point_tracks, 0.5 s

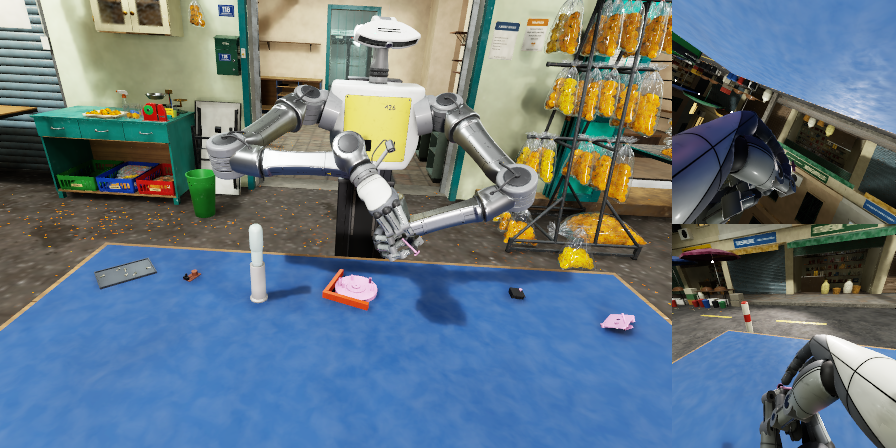R 162 17 820, 58 76 30, 0 37 -93, 6, tips 17 35 122, 19 67 124, 7 47 80, -11 44 72. L 169 55 810, 43 12 -90, 79 -54 30, 0, tips 19 -44 122, 20 -56 124, 7 -48 72, -11 -45 64. Base. Camera 628, 5 -90 -43
0: (378.7, 187.9, 0.784)
1: (406.9, 228.3, 0.832)
2: (409.0, 232.7, 0.808)
3: (0.017, 0.035, 0.122)
4: (0.019, 0.067, 0.124)
5: (0.007, 0.047, 0.080)
6: (-0.011, 0.044, 0.072)
10: (382.1, 239.1, 0.918)
11: (415.0, 245.4, 0.813)
12: (408.4, 250.4, 0.807)
13: (0.019, -0.044, 0.122)
14: (0.020, -0.056, 0.124)
15: (0.007, -0.048, 0.072)
16: (-0.011, -0.045, 0.064)
base: (0.000, 0.000, 0.000)

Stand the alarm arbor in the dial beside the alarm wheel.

0: (383.4, 189.2, 0.789)
1: (417.7, 226.7, 0.826)
2: (417.8, 232.0, 0.803)
5: (0.007, 0.047, 0.081)
10: (392.8, 239.9, 0.924)
11: (432.4, 238.2, 0.829)
12: (428.5, 245.2, 0.822)
13: (0.018, -0.048, 0.120)
14: (0.020, -0.053, 0.122)
15: (0.007, -0.047, 0.072)
16: (-0.011, -0.044, 0.064)
